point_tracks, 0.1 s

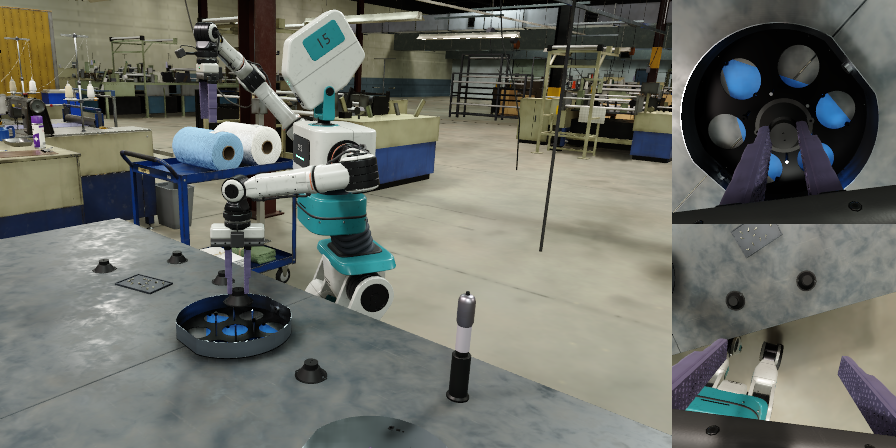R -413 -347 1756, -3 96 27, -40 -26 88, 128. L -249 163 1380, -4 96 27, 99 0 15, 30. Base. Camera 1409, 3 -96 -27
0: (206.4, 77.6, 1.724)
1: (212.2, 118.1, 1.691)
2: (203.3, 114.0, 1.821)
10: (236.8, 242.2, 1.348)
11: (247.1, 287.0, 1.384)
12: (227.3, 287.4, 1.376)
base: (0.000, 0.000, 0.000)

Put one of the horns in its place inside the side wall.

0: (207.6, 77.6, 1.745)
1: (212.3, 117.3, 1.710)
2: (205.4, 113.8, 1.843)
10: (228.9, 240.6, 1.359)
11: (237.9, 285.2, 1.394)
12: (221.1, 285.2, 1.389)
base: (0.000, 0.000, 0.032)
